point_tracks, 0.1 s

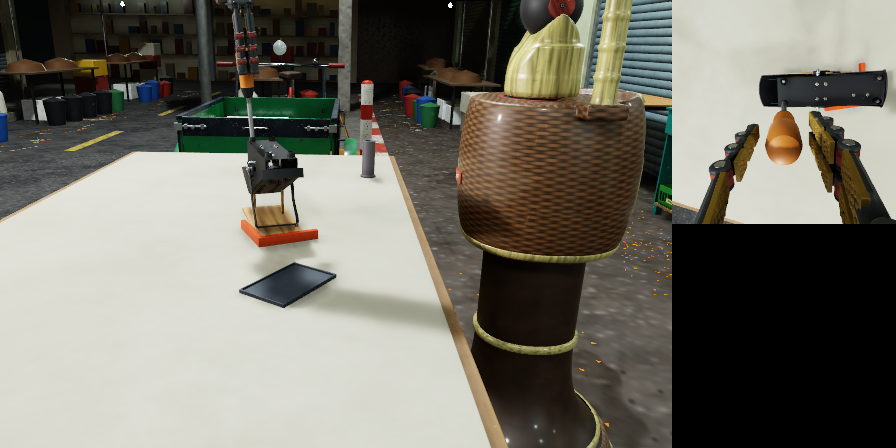R -204 -360 1237, 4 92 39, 31 36 -88, 60. Base. Camera 400, 1 -95 -31
0: (238.1, 5.1, 1.190)
1: (241.3, 60.7, 1.272)
2: (247.3, 64.5, 1.202)
base: (0.000, 0.000, 0.000)

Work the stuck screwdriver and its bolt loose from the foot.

0: (238.0, 5.2, 1.190)
1: (241.2, 60.8, 1.272)
2: (247.1, 64.5, 1.202)
